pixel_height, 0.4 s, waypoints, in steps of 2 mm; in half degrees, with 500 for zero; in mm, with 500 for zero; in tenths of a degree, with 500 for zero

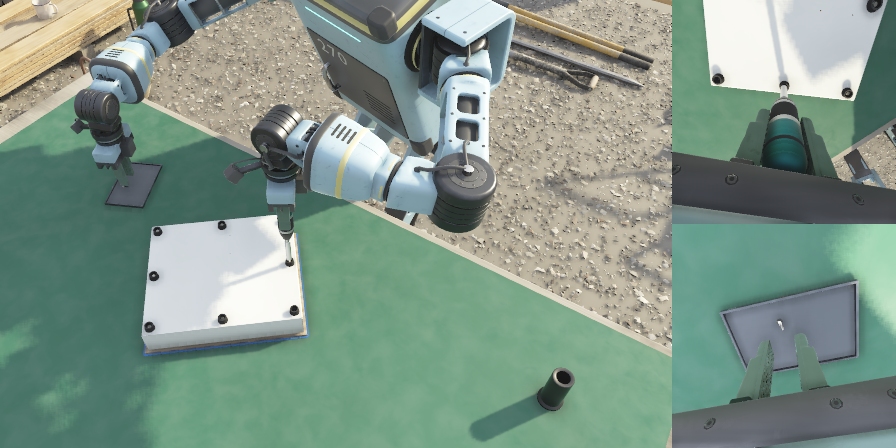R -509 1016 1027, 3 100 -1, 12 0 99, 24. L -97 848 748, -1 100 0, -1 0 100, 31. Base. Camera 1819, 0 76 65, 100 0 0

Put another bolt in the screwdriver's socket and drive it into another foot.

R125175402 L285216485500500500469 B500500500
